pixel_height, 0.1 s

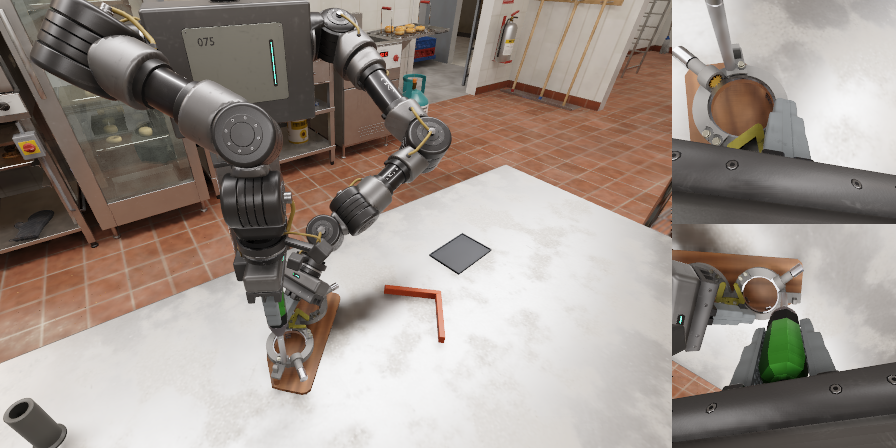R -107 451 385, 1 100 -1, 4 -1 -100, 33. L -129 586 456, -48 64 -61, -79 0 62, 0. Base. Camera 642, -1 59 81, 100 2 0

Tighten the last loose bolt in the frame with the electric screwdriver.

R273303198501500500468 L277325051501500499500 B500500500
